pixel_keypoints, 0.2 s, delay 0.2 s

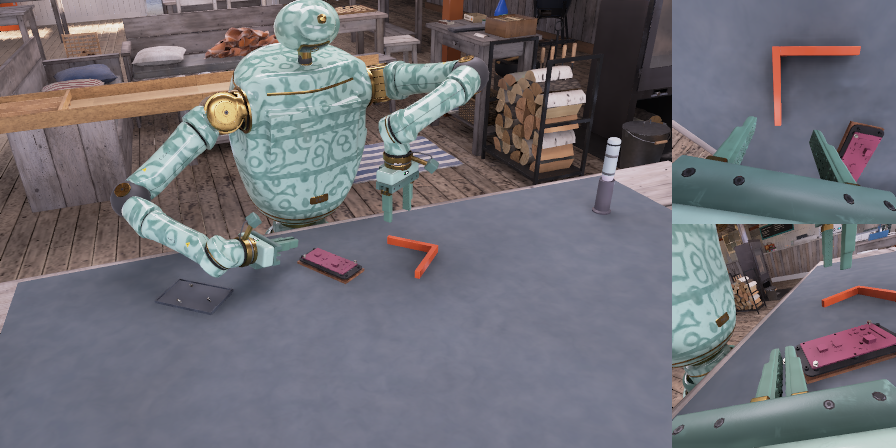R -109 45 1408, 73 -13 67, 67 31 -67, 6. L 151 -32 1413, 5 88 47, -65 38 -65, 68. Base. Camera 1503, -5 -88 -47

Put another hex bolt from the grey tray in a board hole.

R429534504465521502471525506 L560411500548490498571468502 B500500500
